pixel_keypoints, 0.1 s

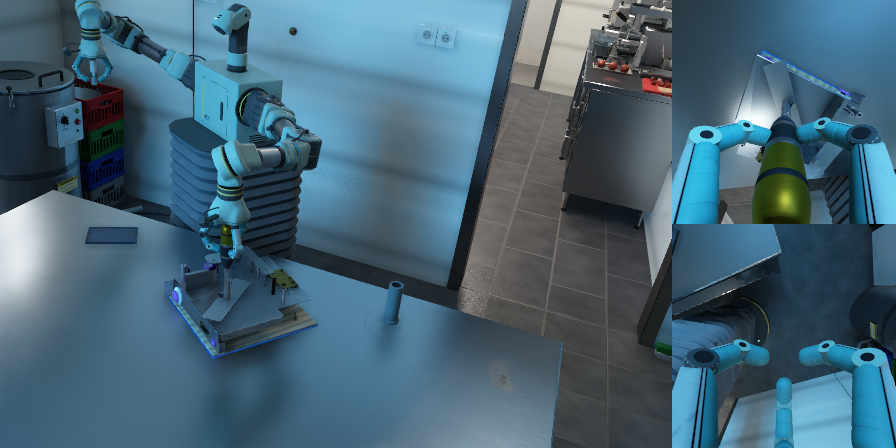R -823 -481 2213, -11 88 46, -33 -47 82, 36, tips 0 -26 133, 23 13 133, -22 13 133. L -260 67 1559, -11 88 45, -99 -11 -4, 27, tips 0 22 132, 17 -12 131, -20 -6 130. Base. Camera 1025, 11 -88 -46

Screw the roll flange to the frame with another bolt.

R257236500259293498259284502t500500500i501500500m500500500 L393476501385541501398543501t500485491i479514480m521508484 B500500500
